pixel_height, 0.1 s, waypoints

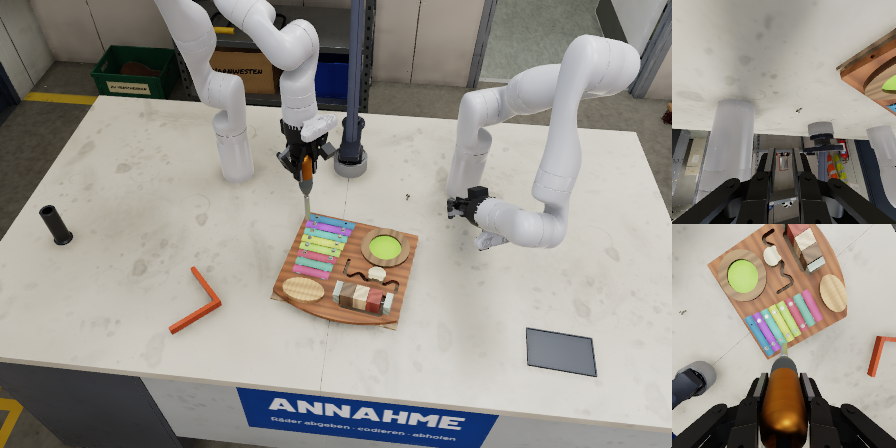R -71 845 909, 3 100 -2, -72 1 -69, 34. L 304 968 916, -29 57 77, -94 -3 -33, 18. Camera 1103, 0 75 66, 100 0 0

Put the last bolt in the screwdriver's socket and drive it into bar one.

R297169260500500500466 L422183101473542495500
